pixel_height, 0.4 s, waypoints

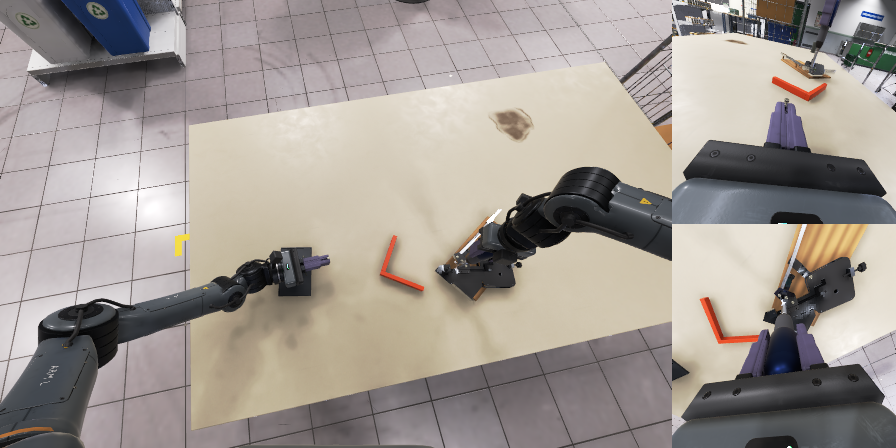R 360 657 178, 1 100 1, 97 0 -26, 35. L -31 785 191, 96 11 25, 26 0 -97, 2. Base. Head 0 69. Camera 842, 0 93 36, 100 0 0

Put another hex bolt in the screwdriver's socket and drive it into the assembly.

R482252181500500500465 L324260057500500500502 E500500
